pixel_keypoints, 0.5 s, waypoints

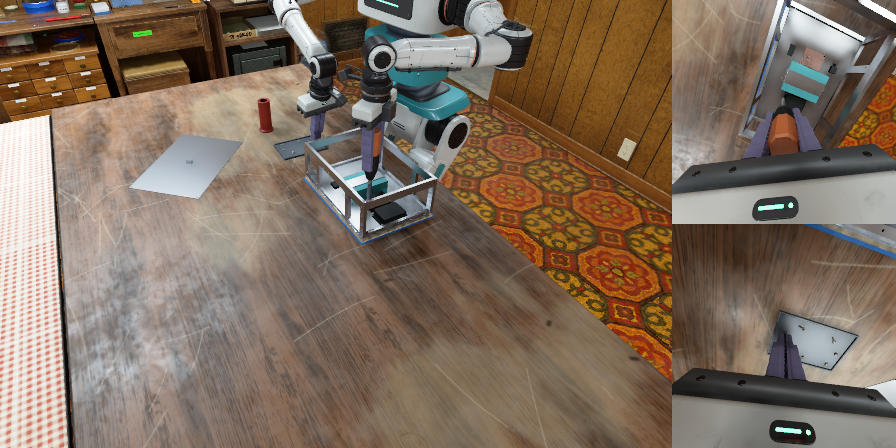R -65 -269 1465, -12 64 76, -81 39 -45, 2. L 85 -149 1109, 0 76 65, 51 -55 66, 34. Base. Camera 1522, 0 -76 -65

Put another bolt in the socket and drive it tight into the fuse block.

R482327501480373499477374502 L538314475539379475531392480 B500500500
